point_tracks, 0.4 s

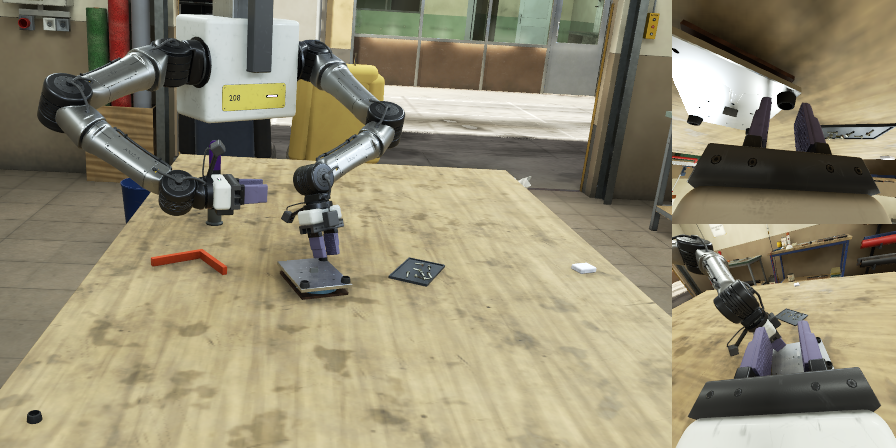R -165 -71 1526, 94 -4 33, 33 31 -89, 34. L -24 65 1686, 17 98 5, 74 -16 66, 31. Base. Camera 633, 6 -95 -31
0: (202.0, 191.3, 1.486)
1: (255.3, 186.4, 1.550)
2: (261.2, 193.2, 1.502)
10: (316.4, 200.4, 1.679)
11: (333.0, 248.4, 1.702)
12: (317.0, 252.4, 1.669)
base: (0.000, 0.000, 0.000)

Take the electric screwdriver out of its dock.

0: (202.1, 191.2, 1.485)
1: (255.3, 186.4, 1.550)
2: (261.3, 193.2, 1.502)
10: (317.4, 186.9, 1.670)
11: (334.1, 235.3, 1.693)
12: (318.1, 239.1, 1.659)
